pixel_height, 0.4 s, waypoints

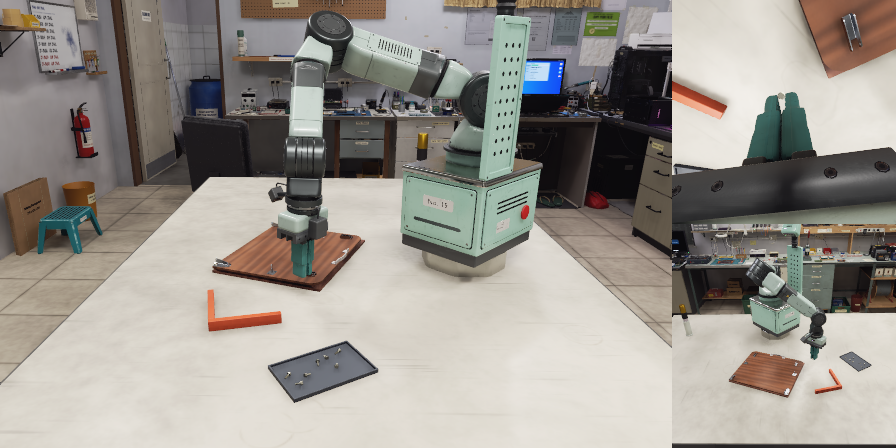R -63 414 921, -4 100 3, 60 0 80, 6. Camera 487, 0 33 94, 100 -1 0

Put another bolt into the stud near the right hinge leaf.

R294262070503450508502
